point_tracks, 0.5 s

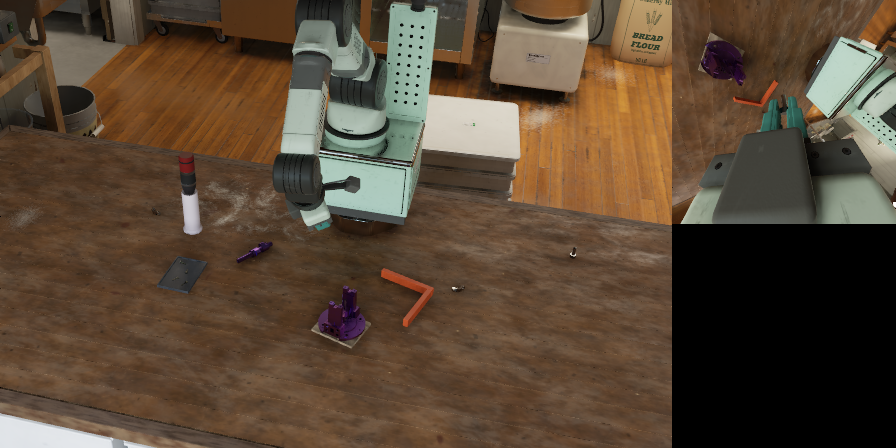R -31 -10 1622, 17 35 92, -33 -86 39, 13. Camera 1228, 3 -80 -59
0: (307.7, 195.4, 1.512)
1: (322.4, 225.3, 1.616)
2: (317.2, 211.2, 1.629)

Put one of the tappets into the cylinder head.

0: (322.8, 250.3, 1.561)
1: (341.9, 273.1, 1.663)
2: (334.4, 268.4, 1.672)
